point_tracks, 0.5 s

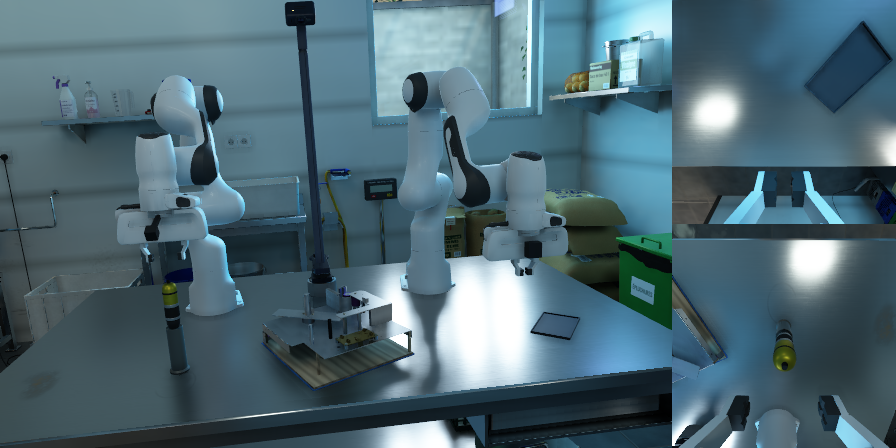R -401 74 1161, 6 99 12, -99 7 -8, 58. L 461 113 1206, 6 98 20, 99 -8 8, 12. Camera 572, -6 -98 -20
0: (159.5, 203.8, 1.147)
1: (181.5, 253.3, 1.164)
2: (147.8, 255.8, 1.158)
10: (524.3, 221.3, 1.182)
11: (529.7, 268.8, 1.208)
12: (517.3, 269.9, 1.205)

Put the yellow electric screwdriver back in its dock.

0: (159.5, 202.8, 1.146)
1: (181.5, 252.3, 1.164)
2: (147.8, 254.8, 1.157)
10: (524.3, 221.3, 1.182)
11: (537.5, 268.1, 1.209)
12: (509.4, 270.6, 1.203)
